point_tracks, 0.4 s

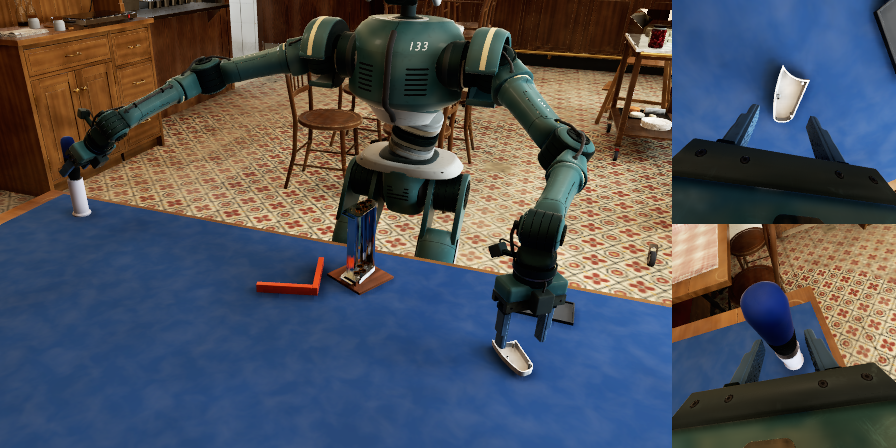R -691 -148 1487, -71 43 56, 41 -39 82, 56. L 323 197 982, -1 90 44, 97 -10 23, 67. Base. Camera 670, 1 -90 -44
0: (94.6, 143.8, 1.419)
1: (61.9, 171.6, 1.456)
2: (84.7, 162.6, 1.518)
10: (531.3, 277.0, 0.928)
11: (541.9, 332.1, 0.992)
12: (497.5, 339.4, 0.972)
base: (0.000, 0.000, 0.000)

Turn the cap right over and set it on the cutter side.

0: (105.1, 141.8, 1.399)
1: (71.6, 170.0, 1.436)
2: (94.3, 161.0, 1.498)
10: (531.4, 276.9, 0.929)
11: (541.9, 332.0, 0.992)
12: (497.5, 339.3, 0.972)
